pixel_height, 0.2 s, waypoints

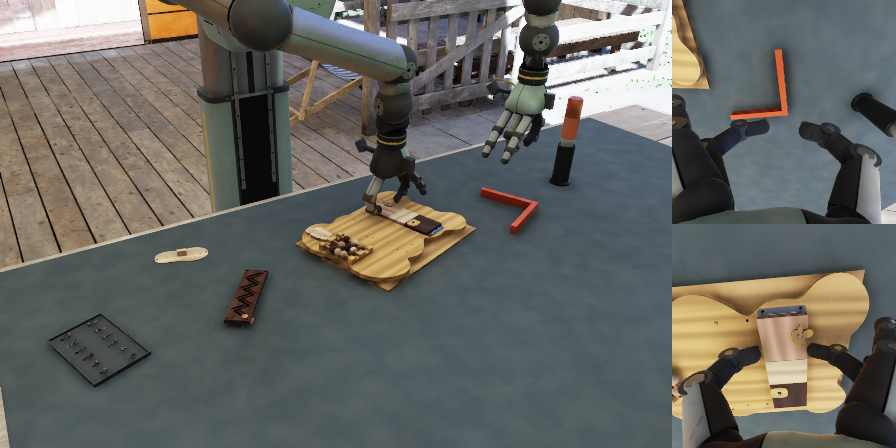R 109 611 1140, -1 100 4, 68 -3 74, 48, tips 0 -34 129, 23 98 133, 0 32 131, -23 99 132. L 399 508 1215, 0 100 -1, 72 1 70, 30, tips 0 25 129, 23 -103 129, 0 -23 131, -23 -102 129. Base. Camera 644, 0 50 87, 100 0 0

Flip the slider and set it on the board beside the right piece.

R387200048500500500499t500501499i500505497m500500500r500504497 L520147136500500500501t500500500i500500500m500500500r500501500 B500500500
